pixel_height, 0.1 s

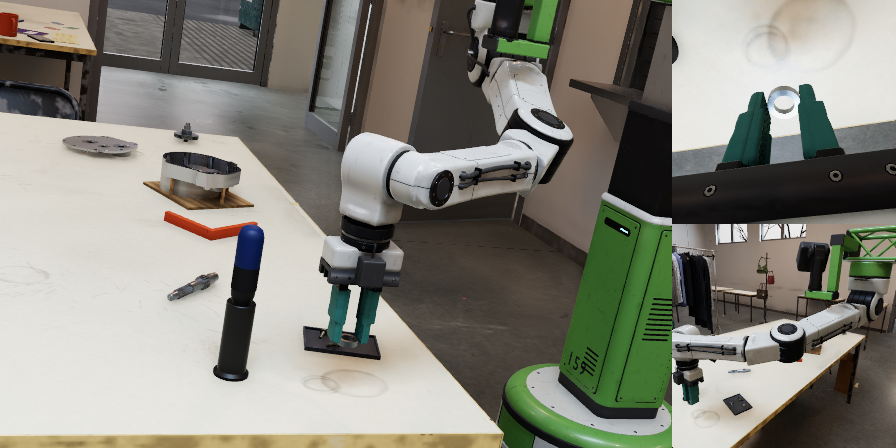R 95 462 1142, 0 100 0, 95 0 30, 27. Base. Camera 553, 5 27 96, 99 -17 0

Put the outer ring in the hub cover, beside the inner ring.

R348330091500500500495 B501481500
